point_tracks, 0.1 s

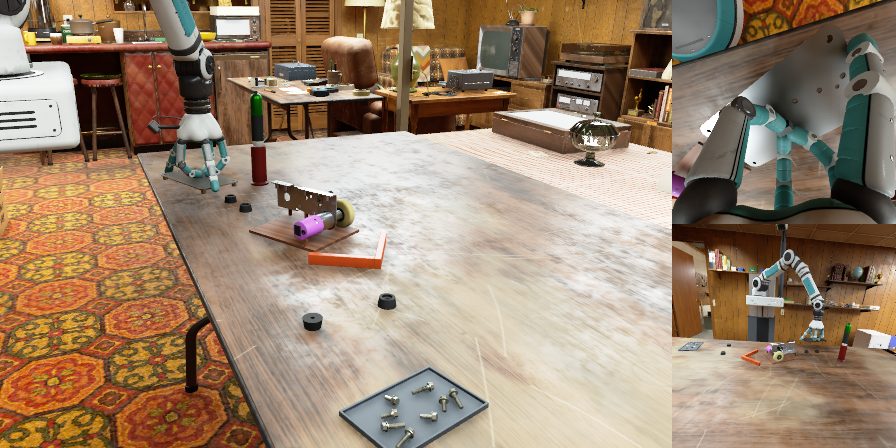R -308 -109 1349, 0 94 34, 71 -24 66, 6, tips 0 -10 132, 97 -31 141, 7 10 133, -7 9 133, -98 -31 141. Base. Camera 437, 0 -94 -35
0: (197.8, 124.1, 1.308)
1: (196.9, 177.0, 1.340)
2: (206.7, 174.9, 1.358)
3: (0.000, -0.010, 0.132)
4: (0.097, -0.031, 0.141)
5: (0.007, 0.010, 0.133)
6: (-0.007, 0.009, 0.133)
7: (-0.098, -0.031, 0.141)
base: (0.000, 0.000, 0.000)

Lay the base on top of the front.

0: (197.9, 123.6, 1.307)
1: (198.0, 176.2, 1.342)
2: (205.4, 174.6, 1.355)
3: (0.000, -0.001, 0.125)
4: (0.091, -0.029, 0.145)
5: (0.000, -0.001, 0.123)
6: (0.004, 0.001, 0.123)
7: (-0.100, -0.033, 0.140)
